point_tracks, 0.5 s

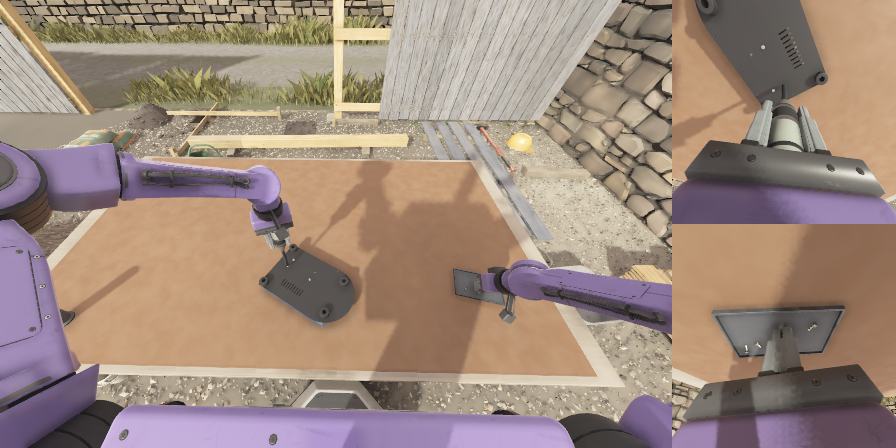R 463 202 739, 2 34 94, -100 -5 4, 2. L -161 49 655, 0 64 77, -95 25 -21, 34. Base. Camera 717, 0 -64 -77
0: (503.7, 282.1, 0.626)
1: (482.1, 285.8, 0.738)
2: (475.2, 285.4, 0.739)
10: (269.2, 211.5, 0.563)
11: (269.0, 242.7, 0.650)
12: (287.9, 237.6, 0.661)
base: (0.000, 0.000, 0.000)

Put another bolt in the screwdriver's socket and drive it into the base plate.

0: (503.8, 282.2, 0.626)
1: (481.8, 285.9, 0.738)
2: (475.5, 285.5, 0.739)
10: (269.3, 211.9, 0.564)
11: (273.3, 241.8, 0.653)
12: (283.8, 239.0, 0.659)
